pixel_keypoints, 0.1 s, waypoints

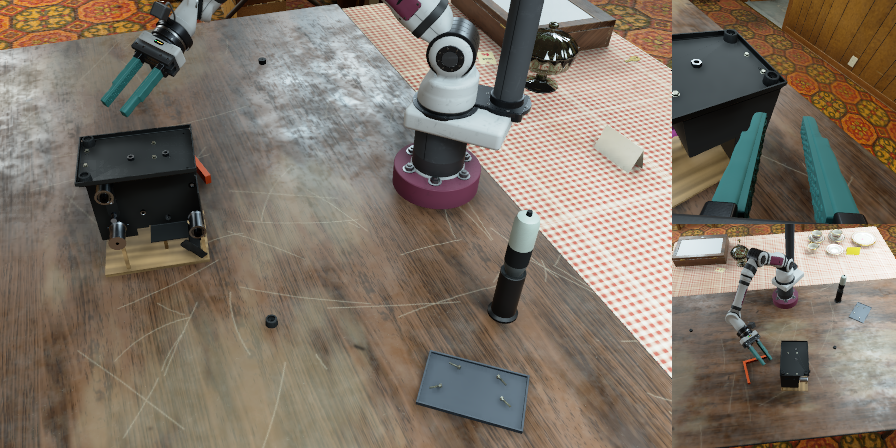R -371 -205 1108, -51 80 -30, -86 -46 22, 30. Camera 795, 1 -75 -66

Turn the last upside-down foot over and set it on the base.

R354224545324311574303287568
